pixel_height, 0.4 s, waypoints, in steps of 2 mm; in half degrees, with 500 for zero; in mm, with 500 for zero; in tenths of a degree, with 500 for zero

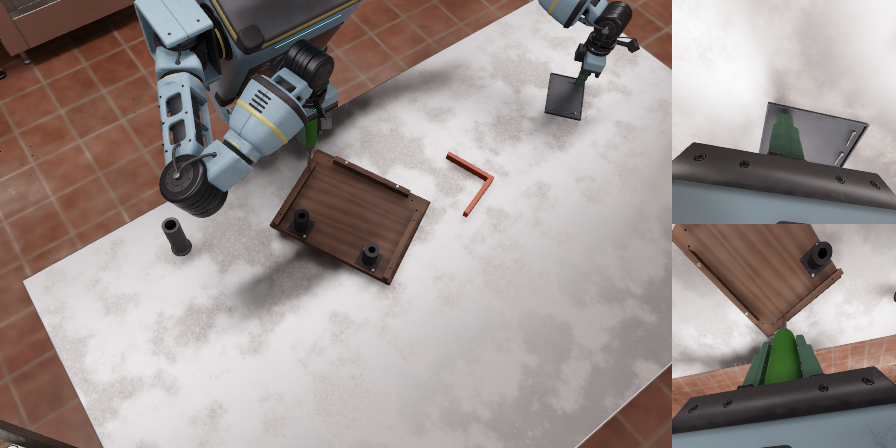R -49 985 767, -3 100 2, -81 -1 -58, 33. L 681 1179 1101, 0 100 0, -28 0 -96, 0. Base. Camera 1961, 1 88 48, 100 -1 0

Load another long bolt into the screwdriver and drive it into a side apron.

R309131490497501497467 L579081391500500500500 B500500500
